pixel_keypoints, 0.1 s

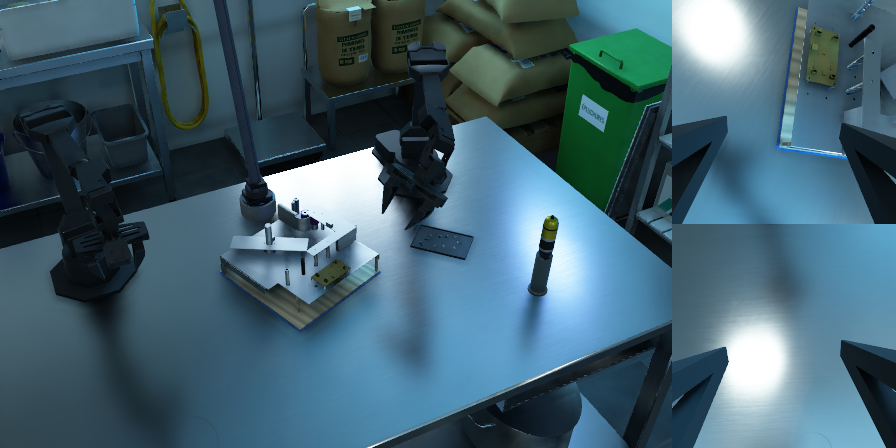R -468 103 1651, 2 78 63, 91 -27 31, 66. L 142 -15 1780, -47 82 31, -76 -56 33, 66. Camera 1308, -1 -78 -63

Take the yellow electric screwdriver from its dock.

R273505500 L607423501565474494595504495
